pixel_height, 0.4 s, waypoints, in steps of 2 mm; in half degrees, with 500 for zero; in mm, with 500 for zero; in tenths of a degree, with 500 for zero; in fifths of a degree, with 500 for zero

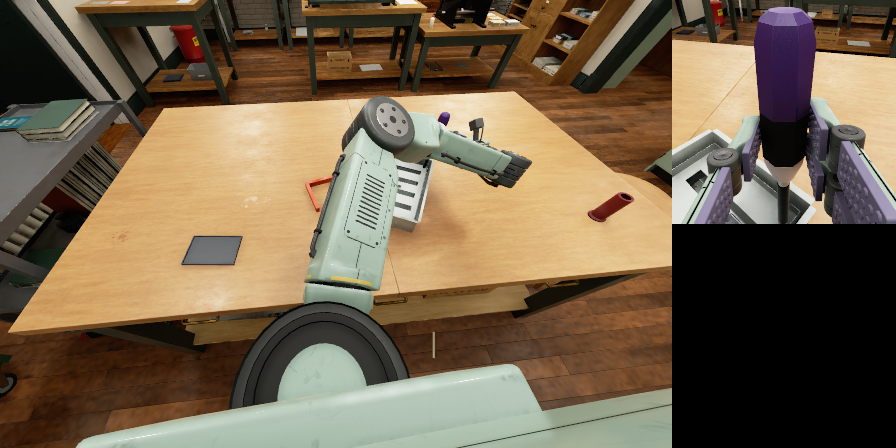R 326 411 637, -30 26 92, 95 0 31, 30. Base. Head -8 54. Camera 1340, 0 81 59, 100 0 0

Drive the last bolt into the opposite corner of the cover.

R438137463499500500470 B500500500
